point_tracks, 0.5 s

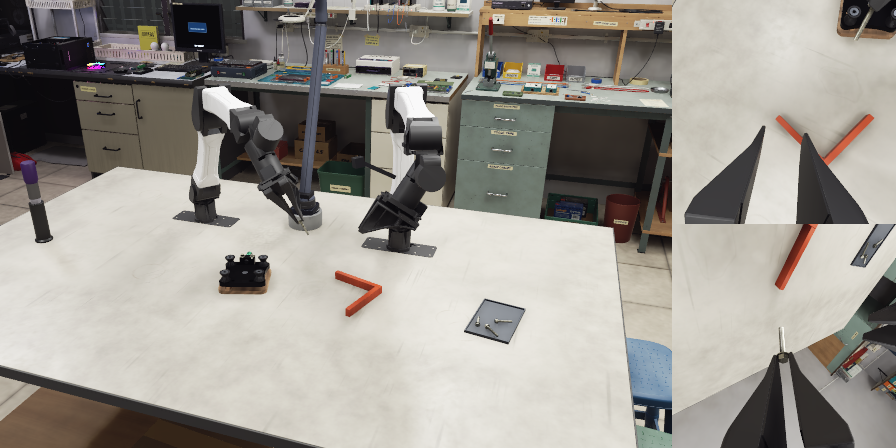R -86 -13 1442, 46 86 -22, 87 -49 -9, 11. L 59 6 1375, -53 83 17, 3 -17 98, 34. Camera 777, -1 -91 -41
0: (274.2, 172.9, 1.468)
1: (291.7, 220.4, 1.443)
2: (303.3, 213.8, 1.440)
10: (392.3, 179.2, 1.355)
11: (362.1, 223.5, 1.402)
12: (362.3, 227.9, 1.349)

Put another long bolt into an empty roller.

0: (266.6, 185.3, 1.470)
1: (265.7, 237.2, 1.464)
2: (276.4, 236.0, 1.457)
10: (425.3, 195.8, 1.311)
11: (403.3, 245.7, 1.360)
12: (406.3, 252.0, 1.308)
